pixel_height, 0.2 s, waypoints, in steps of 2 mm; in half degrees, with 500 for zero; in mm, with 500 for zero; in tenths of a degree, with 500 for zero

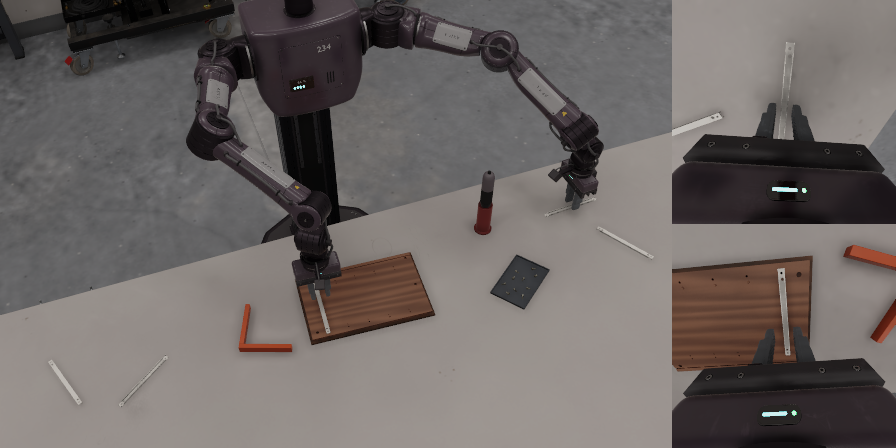R -144 1487 1094, 0 100 0, -97 0 -24, 26. L 554 1541 1411, 0 100 0, -34 0 94, 22. Base. Camera 2324, -5 75 66, 100 7 0

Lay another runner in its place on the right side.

R319292419500500499500 L571203387500500499500 B500500500
